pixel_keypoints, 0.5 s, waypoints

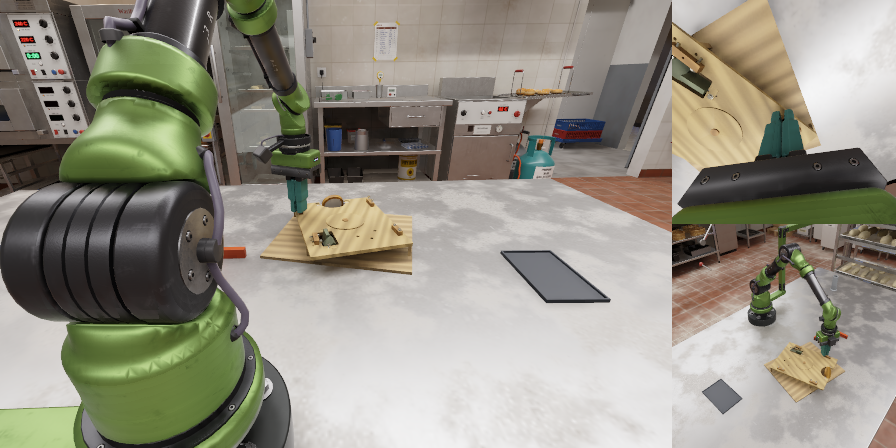R -82 -41 691, 2 90 43, -91 -17 39, 5. Camera 314, -1 -90 -43

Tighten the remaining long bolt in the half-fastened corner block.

R457390505463474492459467517
